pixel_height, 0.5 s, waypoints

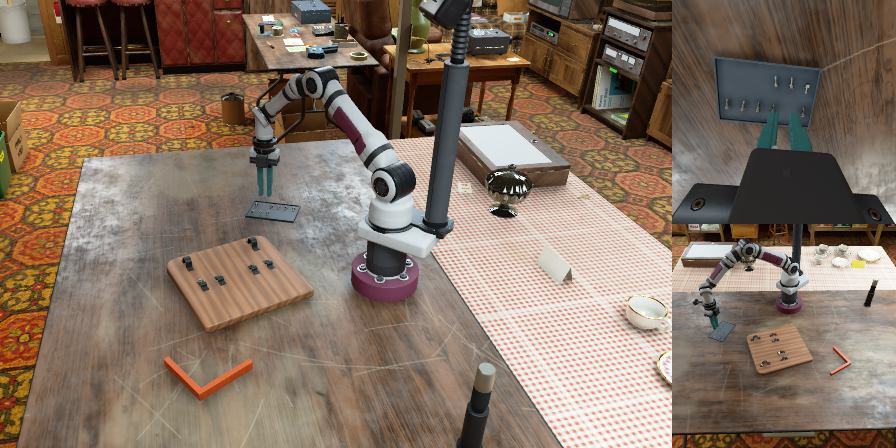R -185 871 1590, -2 100 -1, -99 -2 16, 13. Camera 932, 2 52 85, 100 -3 0

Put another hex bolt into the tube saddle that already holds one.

R271197035501505498500
